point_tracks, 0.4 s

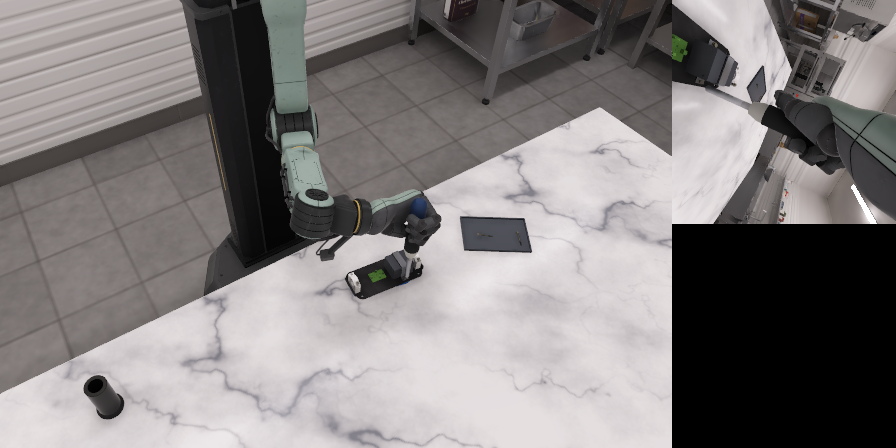R 201 41 1056, 83 56 -4, 46 -65 60, 0, tips 80 114 95, 28 38 84, 7 37 70, -16 38 60. Camera 996, 0 -65 -76
0: (389.6, 209.4, 1.061)
1: (441.6, 248.9, 1.050)
2: (445.3, 241.7, 1.062)
3: (0.080, 0.114, 0.095)
4: (0.028, 0.038, 0.084)
5: (0.007, 0.037, 0.070)
6: (-0.016, 0.038, 0.060)

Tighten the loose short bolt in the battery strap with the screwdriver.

0: (390.3, 204.7, 1.052)
1: (442.5, 244.8, 1.042)
2: (446.3, 237.5, 1.054)
3: (0.079, 0.114, 0.096)
4: (0.028, 0.038, 0.079)
5: (0.006, 0.040, 0.069)
6: (-0.016, 0.041, 0.058)
